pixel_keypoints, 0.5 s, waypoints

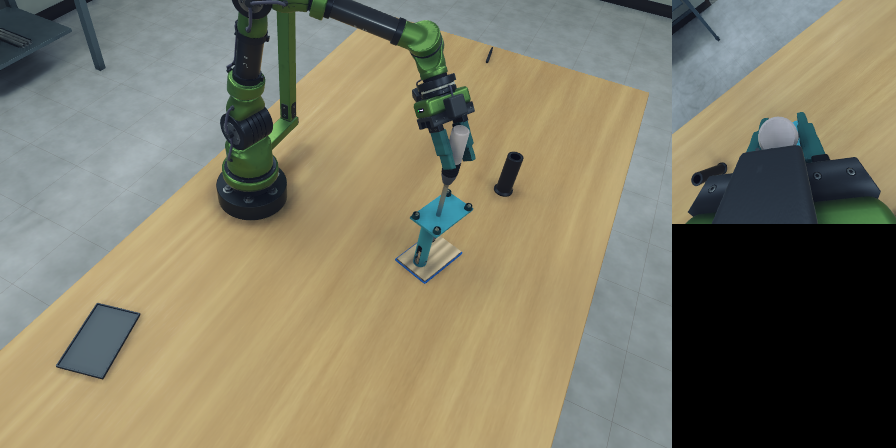R 227 -122 1020, 32 93 21, -85 37 -36, 37. Camera 1724, 4 -68 -74

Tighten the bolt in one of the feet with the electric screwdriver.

R602311502630398500610410504
